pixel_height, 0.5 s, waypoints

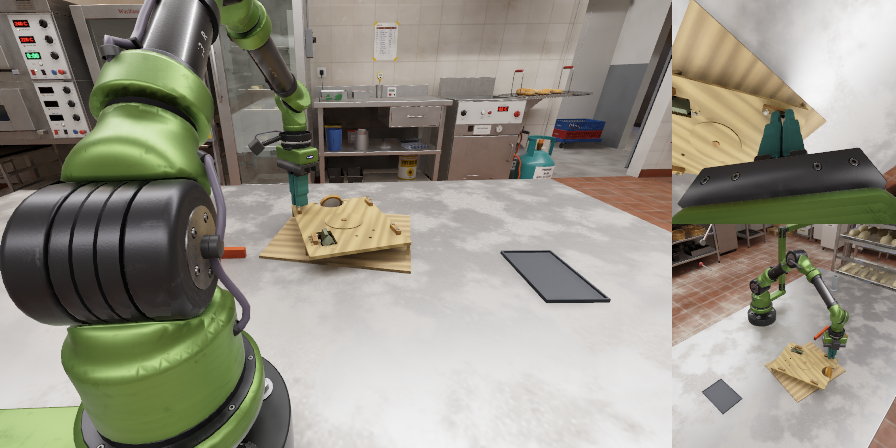R -88 255 676, 0 100 0, -65 0 76, 6. Camera 314, -1 43 90, 100 1 0

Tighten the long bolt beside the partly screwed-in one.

R299199058500585500501
